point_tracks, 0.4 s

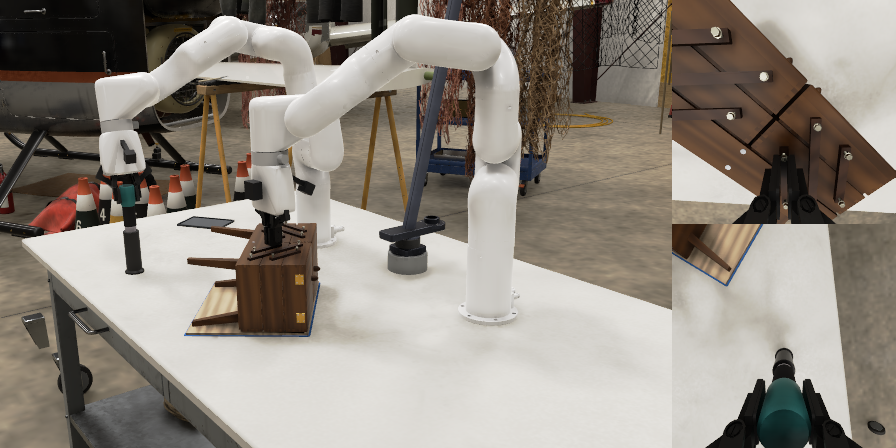R -515 -77 1864, 13 99 6, -88 15 -45, 37. L -132 19 1586, 2 96 28, 65 20 -74, 6. Camera 635, -2 -96 -27
0: (118.6, 143.5, 1.856)
1: (137.5, 190.4, 1.877)
2: (114.4, 193.4, 1.851)
10: (269.7, 175.9, 1.553)
11: (275.8, 233.2, 1.576)
12: (268.5, 230.6, 1.595)

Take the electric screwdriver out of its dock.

0: (118.6, 143.5, 1.856)
1: (135.5, 190.7, 1.875)
2: (116.3, 193.2, 1.854)
10: (269.5, 176.3, 1.563)
11: (270.2, 233.3, 1.587)
12: (273.1, 230.5, 1.606)
